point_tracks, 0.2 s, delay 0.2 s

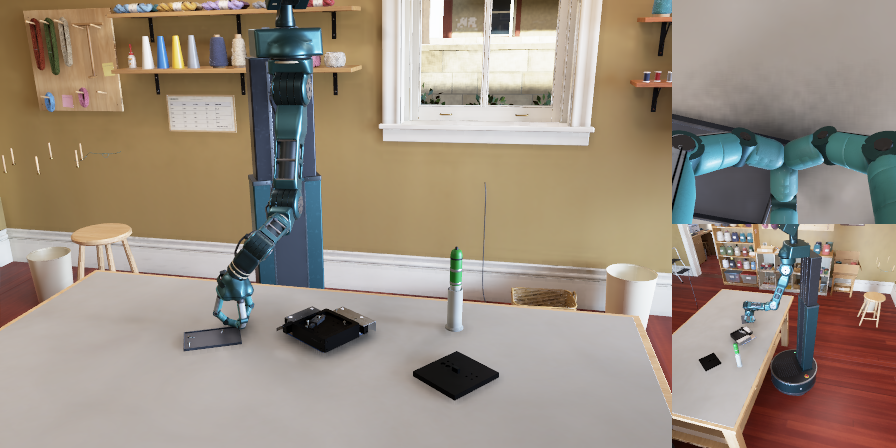R -266 279 1715, 3 95 31, 100 -1 -5, 1, tips 0 -9 136, 8 4 135, -7 4 136. Base. Camera 1548, -3 -95 -30
0: (233.7, 284.9, 1.678)
1: (233.2, 325.6, 1.715)
2: (240.7, 325.6, 1.714)
3: (0.000, -0.009, 0.136)
4: (0.008, 0.004, 0.135)
5: (-0.007, 0.004, 0.136)
base: (0.000, 0.000, 0.000)

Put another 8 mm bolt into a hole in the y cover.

0: (233.6, 284.2, 1.677)
1: (233.1, 325.0, 1.715)
2: (240.6, 324.9, 1.714)
3: (0.000, -0.006, 0.134)
4: (0.004, 0.003, 0.133)
5: (-0.004, 0.003, 0.133)
